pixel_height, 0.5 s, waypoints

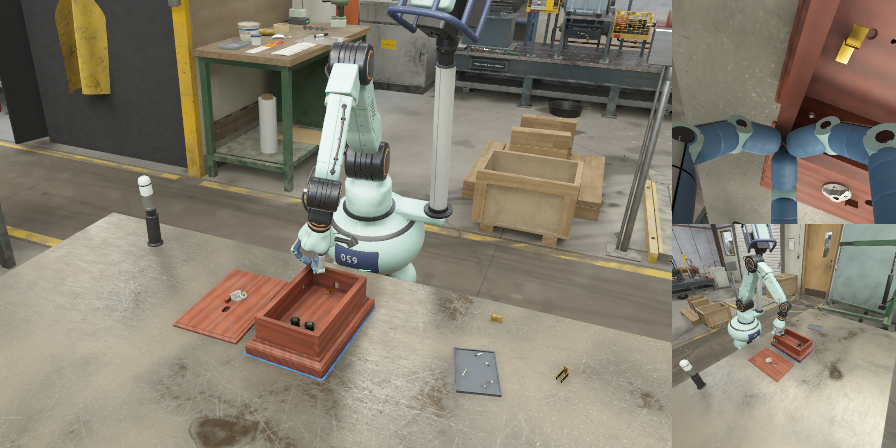R -47 807 1354, -11 94 31, -66 17 -74, 6, tips 0 -11 133, 8 6 132, -10 6 133. Base. Camera 907, 1 45 89, 100 -2 0

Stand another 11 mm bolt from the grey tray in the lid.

R312264100500500500501t500500500i501500501m500500500 B500500500
